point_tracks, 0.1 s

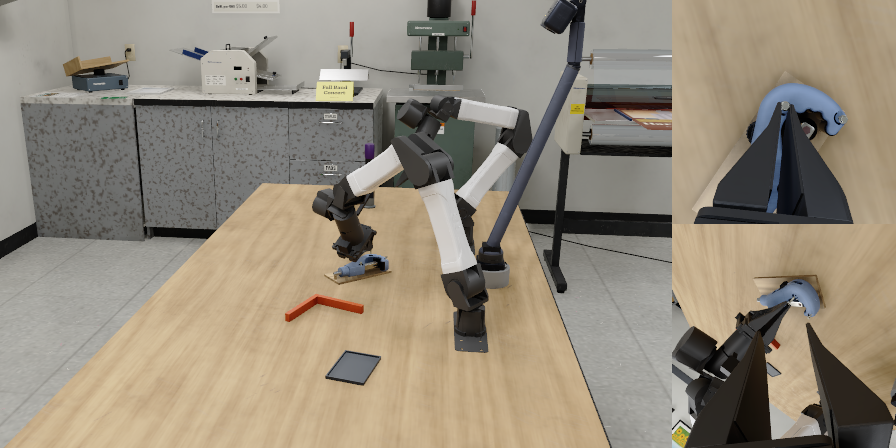R 163 -125 2020, -46 87 -16, 76 48 44, 33. L 89 59 1911, 25 63 73, 83 26 -50, 6. Camera 693, 0 -95 -30
0: (411.2, 142.7, 2.039)
1: (385.7, 174.2, 2.009)
2: (399.3, 183.7, 2.032)
10: (358.2, 216.4, 1.823)
11: (372.5, 246.3, 1.905)
12: (364.3, 243.7, 1.917)

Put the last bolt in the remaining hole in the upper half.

0: (411.2, 142.7, 2.039)
1: (385.6, 174.2, 2.008)
2: (399.3, 183.8, 2.032)
10: (358.2, 218.0, 1.823)
11: (371.5, 247.6, 1.905)
12: (365.2, 245.6, 1.915)
